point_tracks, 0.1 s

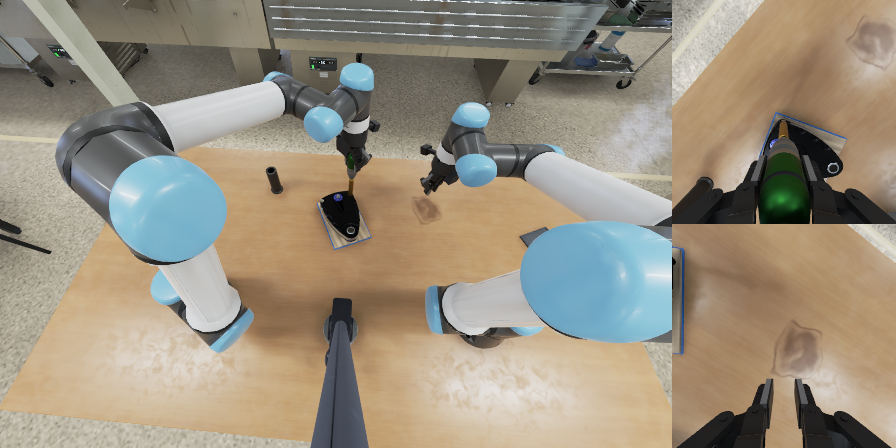R 318 -122 858, -1 48 88, 88 -42 23, 22. L 54 -197 832, 2 48 88, 65 66 -38, 35. Camera 846, 0 -48 -88
0: (444.8, 161.5, 0.752)
1: (426.0, 188.8, 0.853)
2: (436.1, 183.8, 0.863)
10: (353.3, 132.2, 0.726)
11: (357.6, 166.6, 0.821)
12: (346.0, 156.8, 0.842)

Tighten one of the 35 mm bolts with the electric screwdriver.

10: (353.0, 133.4, 0.729)
11: (356.2, 166.7, 0.826)
12: (346.7, 158.6, 0.843)
